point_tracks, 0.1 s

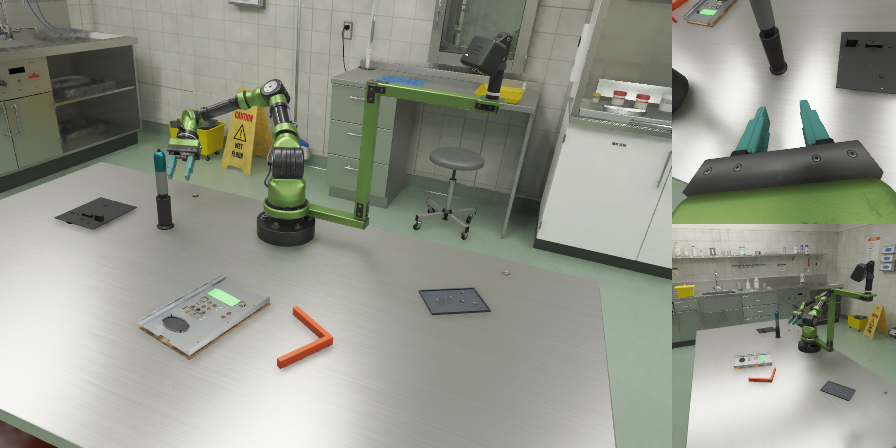R -493 -155 1607, -7 89 -45, -100 -7 1, 44. Camera 703, 7 -89 -44
0: (185.3, 142.2, 1.661)
1: (187.9, 174.4, 1.607)
2: (167.7, 173.0, 1.607)

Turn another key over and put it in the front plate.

0: (178.8, 146.7, 1.688)
1: (178.4, 177.7, 1.628)
2: (158.9, 175.7, 1.632)
